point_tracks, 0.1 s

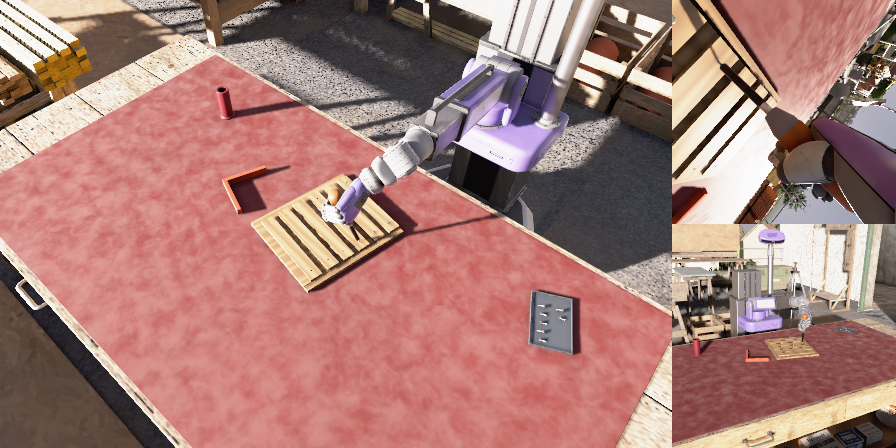R -41 -36 1247, -89 -1 45, -14 96 -25, 0, tips 36 66 101, 19 31 73, 5 29 74, -8 26 69, -20 27 69. Base. Camera 1092, 0 -63 -77
0: (363.9, 207.8, 1.193)
1: (318.7, 204.1, 1.250)
2: (317.5, 212.0, 1.245)
3: (0.036, 0.066, 0.101)
4: (0.019, 0.031, 0.073)
5: (0.005, 0.029, 0.074)
6: (-0.008, 0.026, 0.069)
7: (-0.020, 0.027, 0.069)
base: (0.000, 0.000, 0.000)

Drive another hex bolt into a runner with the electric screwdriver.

0: (363.4, 208.1, 1.192)
1: (318.3, 204.5, 1.249)
2: (317.1, 212.4, 1.244)
3: (0.034, 0.070, 0.099)
4: (0.019, 0.031, 0.062)
5: (0.006, 0.029, 0.072)
6: (-0.009, 0.029, 0.052)
7: (-0.018, 0.027, 0.053)
